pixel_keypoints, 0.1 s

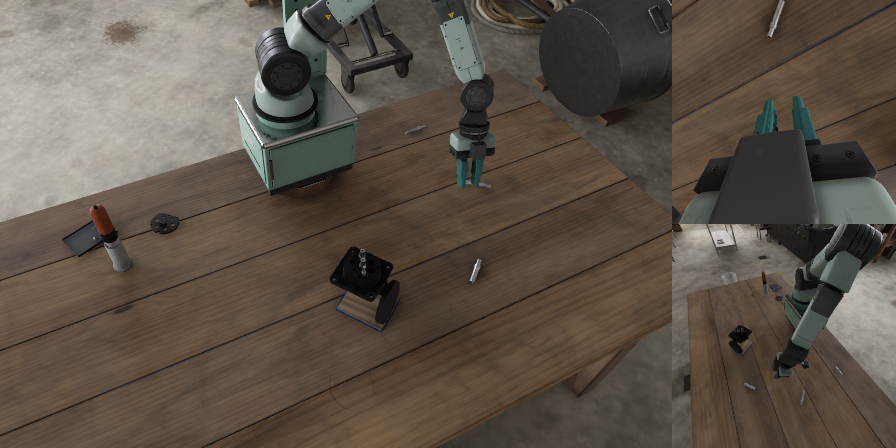R 325 -105 1330, 3 86 51, -98 12 -13, 24. Camera 1113, 2 -64 -77

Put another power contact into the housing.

R642362505647425514629431510
